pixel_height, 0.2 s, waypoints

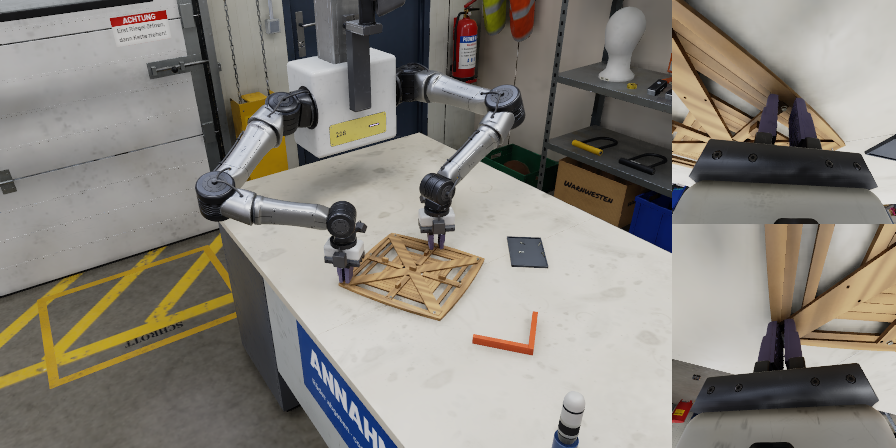R -28 868 1204, 1 100 0, 95 -1 -32, 6. L 232 869 1344, 0 100 0, 100 0 1, 17. Base. Camera 896, -3 51 86, 100 6 0

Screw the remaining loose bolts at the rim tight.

R345275027500557500499 L435242027500444500500 B500500500
